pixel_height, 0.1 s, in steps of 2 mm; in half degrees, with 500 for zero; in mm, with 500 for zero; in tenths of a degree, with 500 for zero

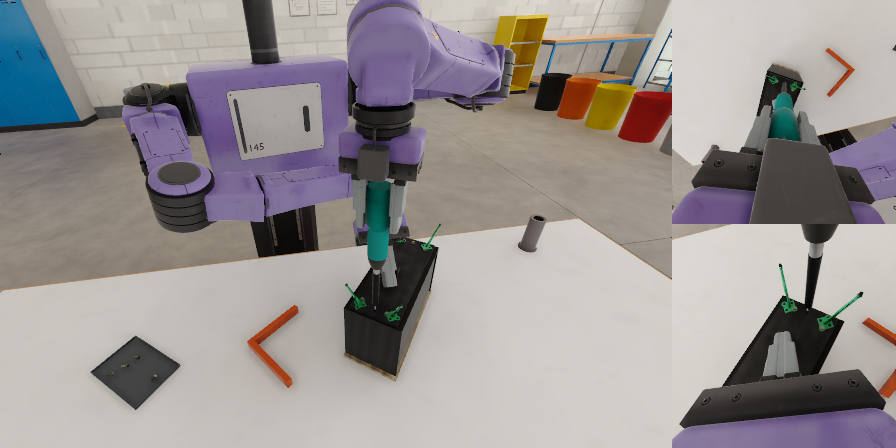R 84 407 409, 12 70 -71, -99 0 -16, 0. L 51 233 353, 0 100 -1, -93 1 37, 36. Base. Camera 1334, -2 56 83, 100 4 0

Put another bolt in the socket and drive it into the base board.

R388281462501500500500 L378221548500500500464 B500500500
